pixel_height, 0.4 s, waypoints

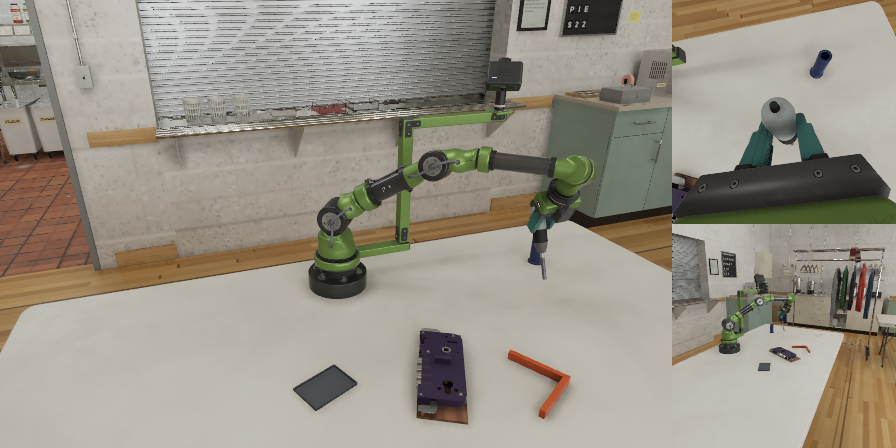R 510 502 1109, -3 83 56, 97 -10 21, 34. Camera 725, -1 40 91, 100 2 0

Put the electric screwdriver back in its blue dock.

R551198240530548511492
